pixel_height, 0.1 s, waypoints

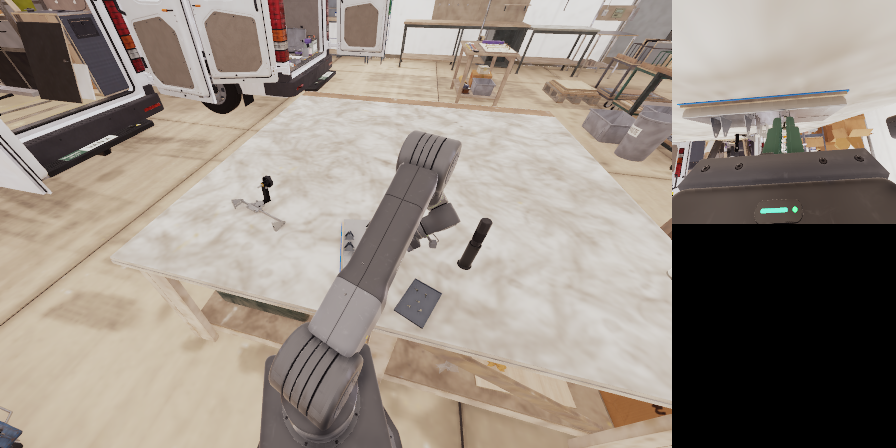R 174 684 623, -79 61 4, -4 0 -100, 6. Base. Camera 736, 0 68 73, 100 0 0

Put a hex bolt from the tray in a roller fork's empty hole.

R381246039500500500501 B500500500
